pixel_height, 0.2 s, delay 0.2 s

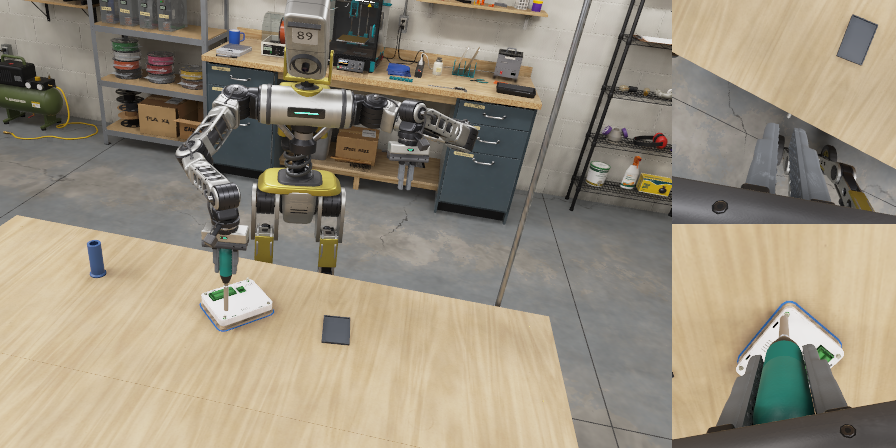R -210 832 1192, 0 100 0, -100 0 3, 34. L 259 667 1434, 1 98 -21, -100 0 -7, 11. Base. Camera 1036, 5 49 87, 100 -9 0

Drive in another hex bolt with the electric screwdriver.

R223267206499500500466 L404184369 B500500500
